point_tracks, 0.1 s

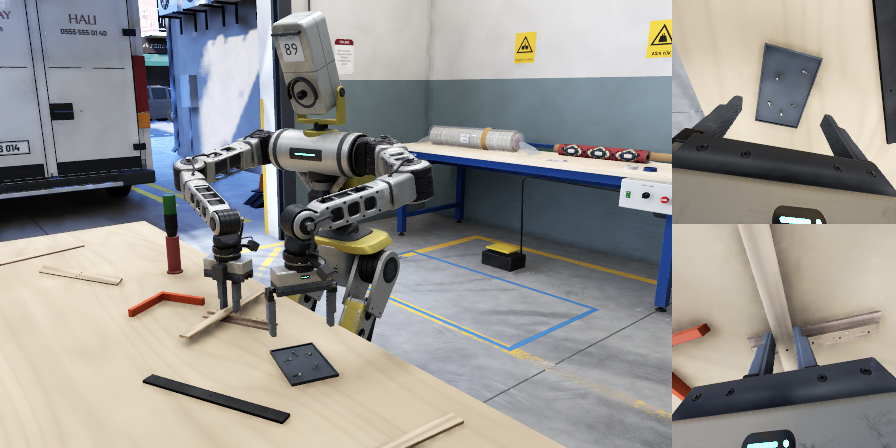R -257 198 1360, 1 97 23, 91 9 -40, 26. L -67 199 1107, 0 97 24, -92 10 -38, 110. Base. Camera 1306, -1 -97 -24
0: (226.7, 257.2, 1.333)
1: (221.3, 303.2, 1.369)
2: (237.1, 306.0, 1.351)
10: (300.0, 265.6, 1.078)
11: (269.5, 328.9, 1.083)
12: (331.4, 318.0, 1.132)
base: (0.000, 0.000, 0.000)

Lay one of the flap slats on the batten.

0: (227.1, 257.9, 1.334)
1: (219.4, 303.4, 1.373)
2: (240.0, 307.1, 1.349)
10: (300.0, 265.7, 1.078)
11: (269.6, 329.0, 1.083)
12: (331.4, 318.1, 1.131)
